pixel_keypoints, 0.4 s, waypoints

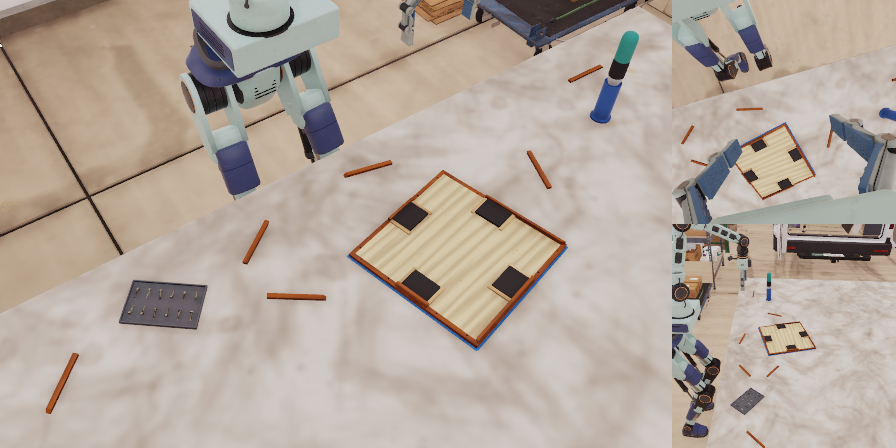R 197 -377 1315, 1 63 78, 83 -44 34, 138. Base. Camera 1099, -1 -63 -78

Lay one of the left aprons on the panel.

R607131497568227497631186497
